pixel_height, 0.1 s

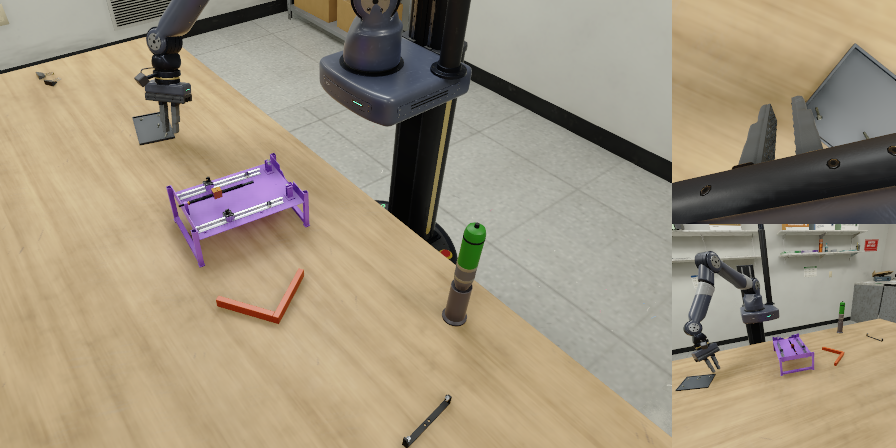R -437 800 1261, -4 95 -32, -97 4 24, 18. Base. Camera 842, 1 67 74, 100 -1 0

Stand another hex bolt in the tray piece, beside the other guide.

R164126034492494505500
